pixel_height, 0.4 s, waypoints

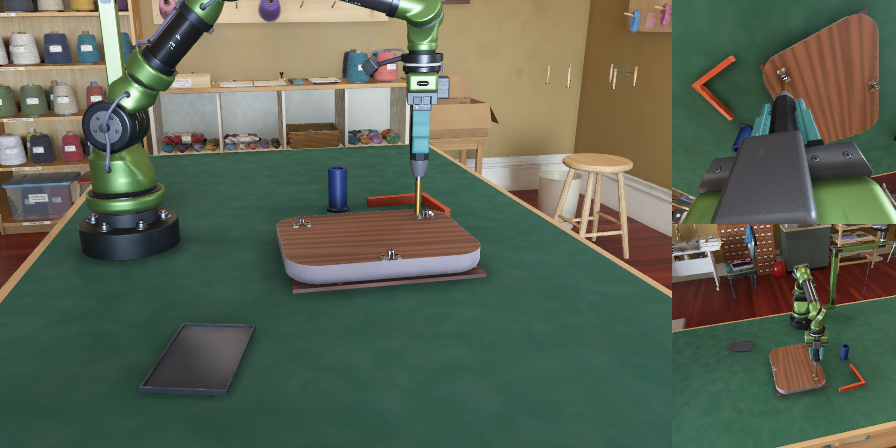R 143 203 1049, 1 100 0, -9 0 -100, 32. Camera 375, 0 32 95, 100 1 0

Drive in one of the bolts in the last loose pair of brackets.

R419145168500500500469
